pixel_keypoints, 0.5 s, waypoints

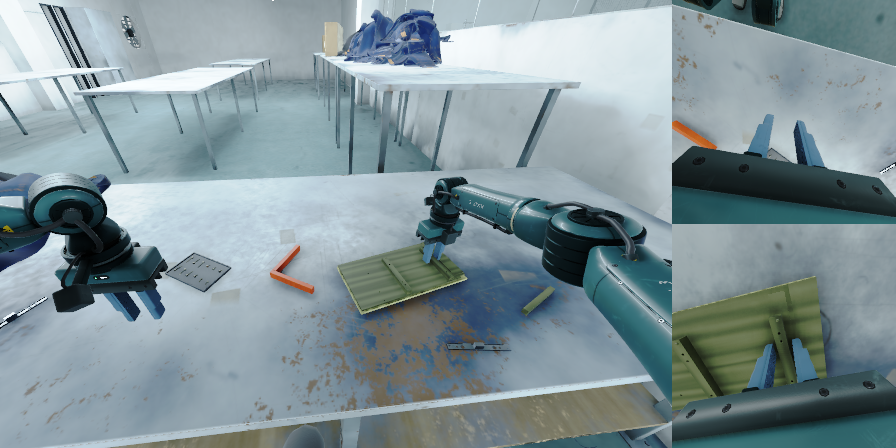R 272 92 718, 0 82 57, 94 -20 29, 25. L -319 146 423, 0 82 58, -99 6 -8, 30. Base. Camera 1275, 0 -82 -57

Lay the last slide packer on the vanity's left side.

R606488485591544489602539484 L272549500 B500500500
